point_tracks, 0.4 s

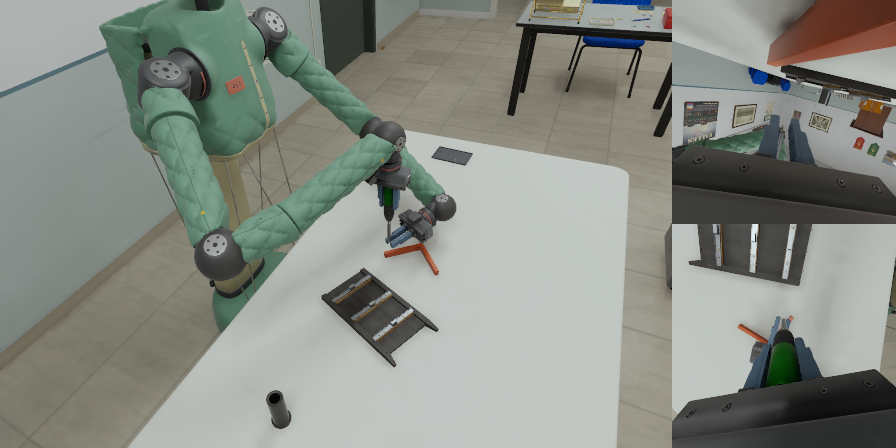R 151 -59 1240, 8 76 65, -88 -25 40, 31. L 172 54 1342, -82 51 -26, 54 52 -67, 14. Camera 1011, -8 -76 -65
0: (387.8, 166.9, 1.162)
1: (396.3, 204.4, 1.230)
2: (379.7, 200.3, 1.250)
10: (420.5, 220.7, 1.373)
11: (394.2, 243.7, 1.330)
12: (387.2, 237.7, 1.353)

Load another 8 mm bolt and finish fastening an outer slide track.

0: (387.9, 167.2, 1.161)
1: (391.4, 203.3, 1.235)
2: (384.8, 201.7, 1.243)
10: (423.0, 219.0, 1.376)
11: (396.9, 241.9, 1.333)
12: (390.0, 236.0, 1.356)
